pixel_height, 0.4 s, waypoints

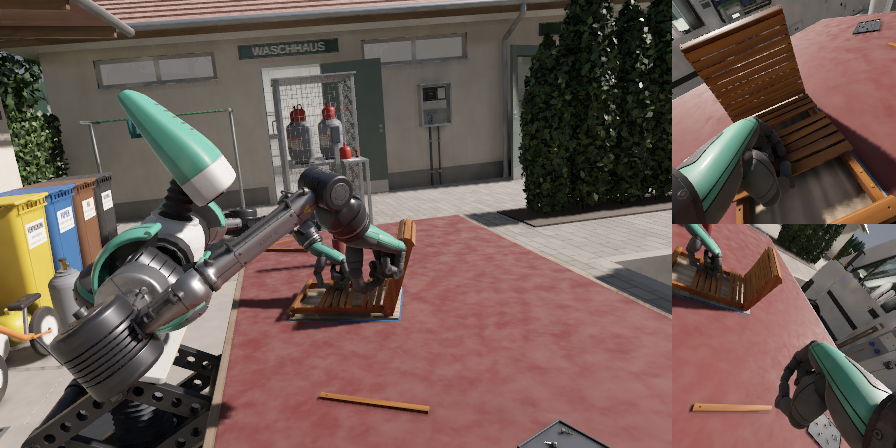R 35 287 713, 0 100 0, 67 0 74, 0, tips 17 39 105, 19 50 107, 7 44 66, -10 41 59, -21 40 53. L -45 445 1144, -5 95 -32, -99 1 17, 2, tips 17 -33 107, 18 -57 109, 7 -44 66, -10 -41 59, -21 -40 54. Base. Camera 481, -2 22 97, 100 9 0

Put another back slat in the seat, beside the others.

R372293193500500500501t500502499i500499499m500500500r500500500l500500500 L333290035500500500501t500501500i500499500m500500500r500500500l500500500 B500500500
